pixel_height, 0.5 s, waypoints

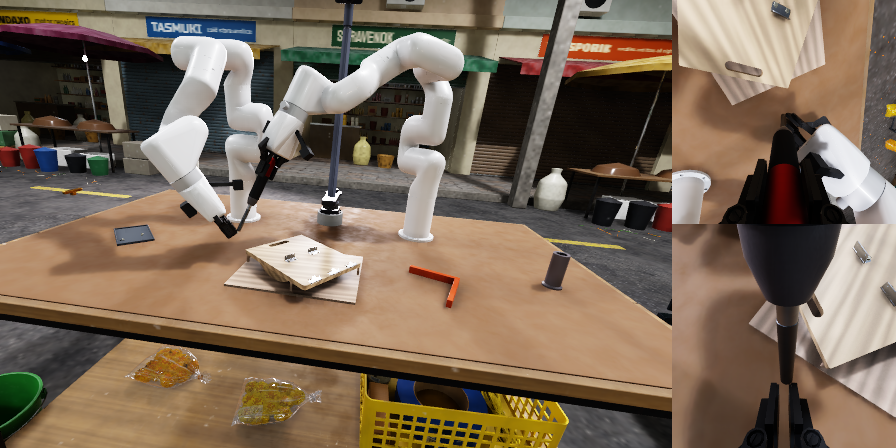R -277 302 806, 50 83 23, 42 0 -91, 8. L -177 140 851, -38 90 -19, -41 -35 -84, 30. Camera 391, 2 32 95, 100 -7 0

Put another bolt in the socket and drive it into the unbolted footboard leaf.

R211218109526554520501 L296163280510500480486
